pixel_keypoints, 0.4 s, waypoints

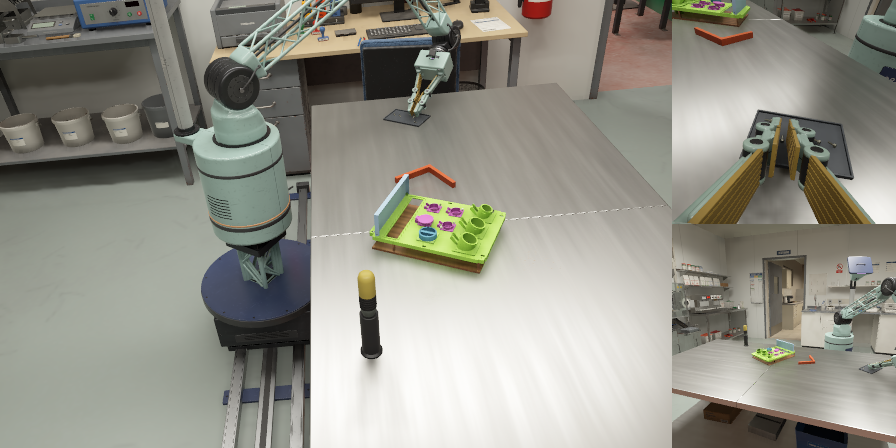R 290 -423 2171, -40 87 -29, -85 -23 47, 10. Base. Camera 1708, -9 -82 -57

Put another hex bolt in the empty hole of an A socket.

R589290501581330501574328501 B500500500
